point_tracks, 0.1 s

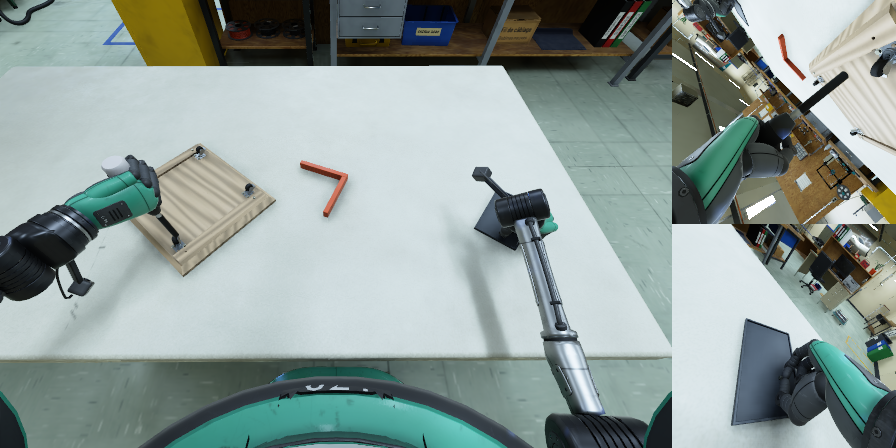R 403 18 661, 7 51 86, 89 -42 18, 0, tips 18 41 104, 20 54 106, 6 44 66, -10 42 59, -22 41 53. L -340 -97 494, -27 -75 60, -95 12 -28, 0, tips 35 -64 102, 20 -39 66, 6 -37 67, -10 -33 62, -22 -32 59. Base. Head 0 52. Camera 561, 0 -54 -84
0: (537.0, 201.1, 0.558)
1: (505.8, 232.7, 0.659)
2: (512.5, 229.0, 0.662)
3: (0.018, 0.041, 0.104)
4: (0.020, 0.054, 0.106)
5: (0.006, 0.044, 0.066)
6: (-0.010, 0.042, 0.059)
7: (-0.022, 0.041, 0.053)
10: (127.5, 218.7, 0.422)
11: (132.2, 167.4, 0.491)
12: (145.4, 166.6, 0.497)
13: (0.035, -0.064, 0.102)
14: (0.020, -0.039, 0.066)
15: (0.006, -0.037, 0.067)
16: (-0.010, -0.033, 0.062)
17: (-0.022, -0.032, 0.059)
base: (0.000, 0.000, 0.000)
head: (0.001, 0.908)

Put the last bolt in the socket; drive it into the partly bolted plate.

0: (537.0, 202.0, 0.559)
1: (505.8, 233.6, 0.660)
2: (512.6, 229.9, 0.664)
3: (0.018, 0.042, 0.104)
4: (0.019, 0.052, 0.105)
5: (0.006, 0.044, 0.067)
6: (-0.010, 0.042, 0.060)
7: (-0.021, 0.041, 0.053)
10: (127.7, 218.1, 0.422)
11: (132.5, 167.1, 0.491)
12: (145.7, 166.3, 0.497)
13: (0.035, -0.066, 0.102)
14: (0.021, -0.046, 0.056)
15: (0.006, -0.045, 0.061)
16: (-0.011, -0.041, 0.055)
17: (-0.022, -0.040, 0.049)
head: (0.003, 0.908)
